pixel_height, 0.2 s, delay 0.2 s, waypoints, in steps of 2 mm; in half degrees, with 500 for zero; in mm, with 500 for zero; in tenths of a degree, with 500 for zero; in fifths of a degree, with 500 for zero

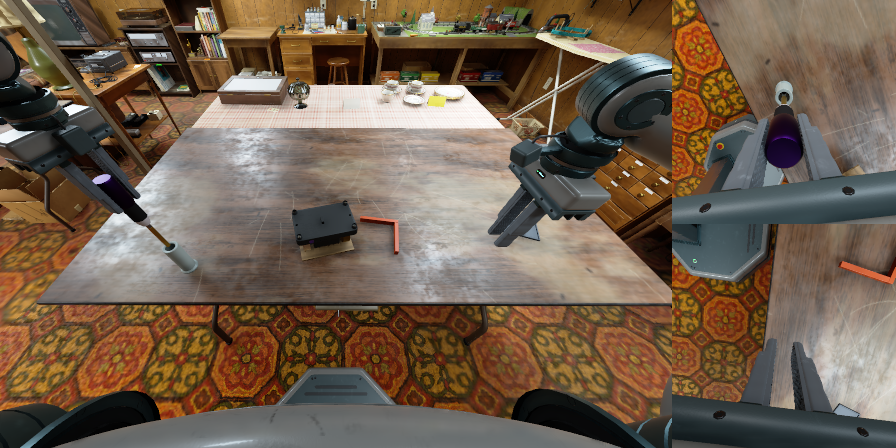R 332 362 273, -1 100 -1, 0 1 100, 19. L -447 328 340, 0 100 0, 26 0 97, 34. Base. Head 0 50. Camera 1371, 0 77 64, 100 0 0

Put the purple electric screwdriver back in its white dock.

R499234504500500501500 L139216494499500501467 B500500500 E500500
